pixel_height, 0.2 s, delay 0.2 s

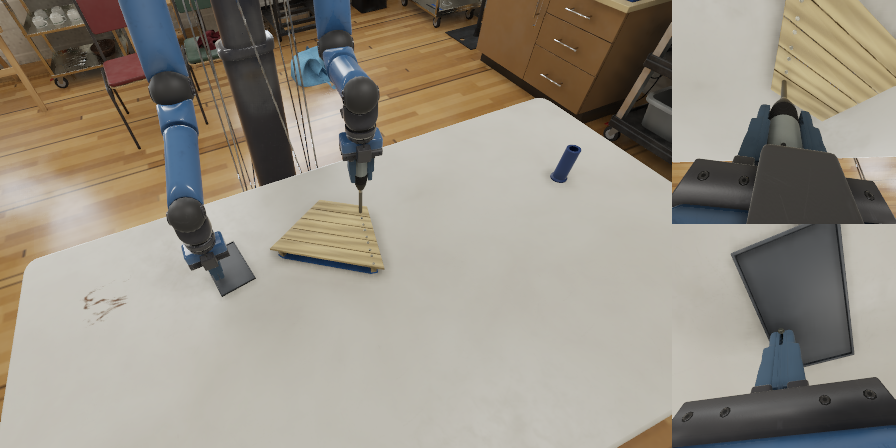R -350 802 526, 0 100 -1, 90 0 43, 2. L 26 649 707, 0 100 1, -99 0 -17, 33. Base. Camera 832, -4 76 64, 100 6 0

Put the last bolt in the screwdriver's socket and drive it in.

R219266043483468502498 L359175177500500500467 B500500500
